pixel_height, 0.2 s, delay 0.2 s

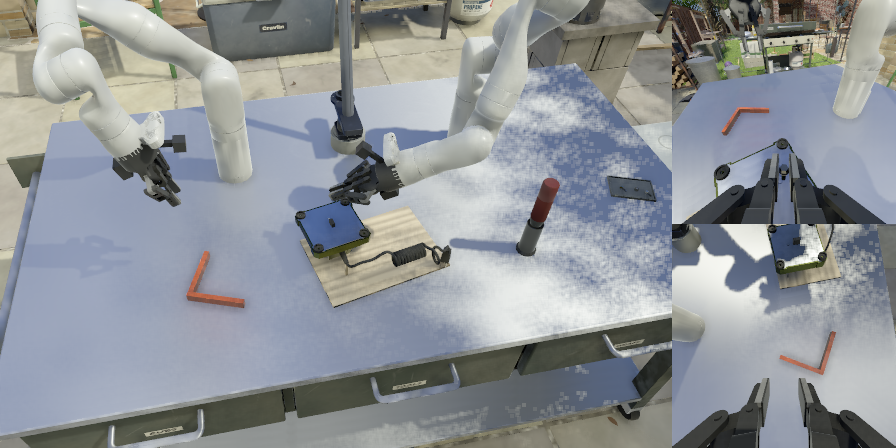R -342 823 838, 34 94 7, 20 1 -98, 31. L 12 885 901, -88 48 5, 8 5 100, 11. Camera 1064, 0 74 67, 100 0 0

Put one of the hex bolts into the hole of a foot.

R170190241500500500500 L333196165500500502495
